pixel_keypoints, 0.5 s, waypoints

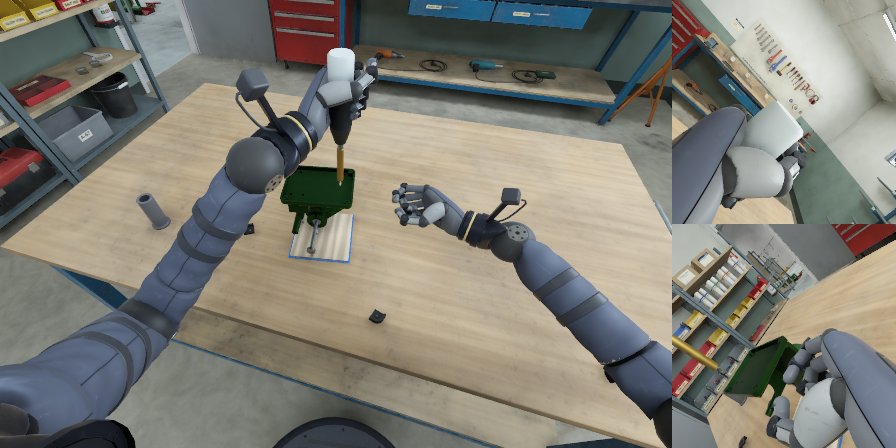R 111 -34 590, -99 12 4, -7 -76 64, 6, tips 17 32 107, 18 63 108, 6 43 74, -10 40 66, -22 39 60. L 68 -207 429, 98 -18 4, 18 85 -49, 0, tips 36 -61 105, 19 -36 74, 5 -35 74, -9 -30 72, -21 -28 70. Base. Head 7 50. Camera 637, 0 -64 -77

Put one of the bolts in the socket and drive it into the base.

R599436483543477543542463541t500500500i500500501m500501500r500500500l500500499 L420327594494308619491296615t499489493i501492478m499491476r499489475l500489474 B500500500
